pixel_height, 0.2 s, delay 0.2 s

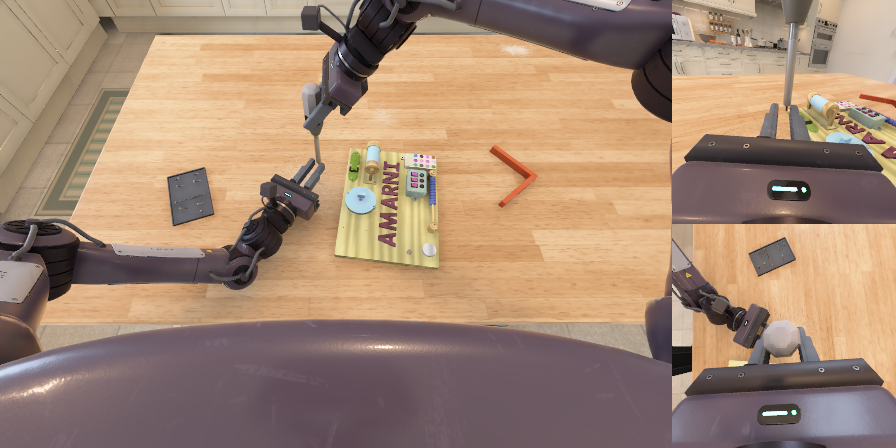R -46 407 445, -57 82 0, 0 0 100, 34. L -47 552 438, 50 -1 87, 87 0 -50, 16. Base. Head 0 62. Camera 632, 0 89 47, 100 0 0

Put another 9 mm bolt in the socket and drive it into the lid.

R310108241500500500466 L315166080500500500500 B500500500 E500499
